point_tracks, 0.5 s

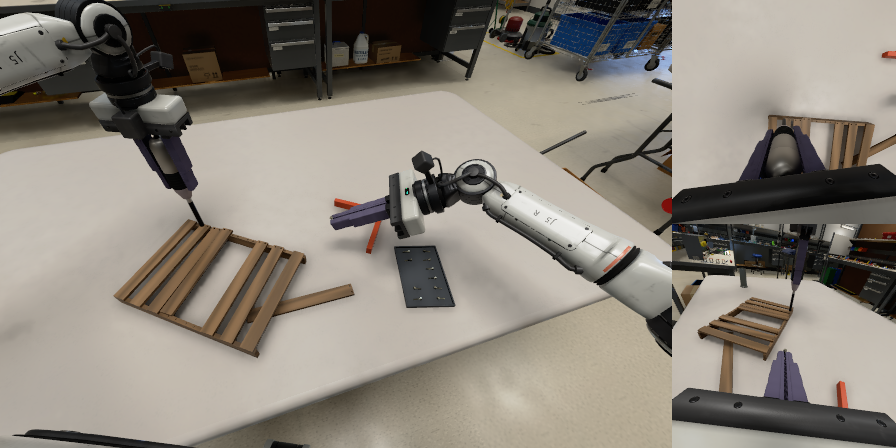R 5 -5 559, -87 25 42, 11 -74 66, 2. L -313 -85 546, -1 66 75, 99 9 -7, 36. Base. Head 6 48. Camera 509, 0 -67 -74
0: (393.5, 204.5, 0.509)
1: (336.7, 224.4, 0.552)
2: (337.8, 216.7, 0.566)
10: (149.0, 125.2, 0.456)
11: (192.5, 181.9, 0.544)
12: (166.1, 179.6, 0.548)
base: (0.000, 0.000, 0.000)
head: (0.111, 0.838)

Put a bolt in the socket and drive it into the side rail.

0: (393.5, 204.5, 0.508)
1: (336.7, 224.1, 0.552)
2: (337.7, 217.0, 0.565)
10: (147.4, 126.1, 0.455)
11: (184.1, 181.2, 0.546)
12: (174.5, 180.5, 0.548)
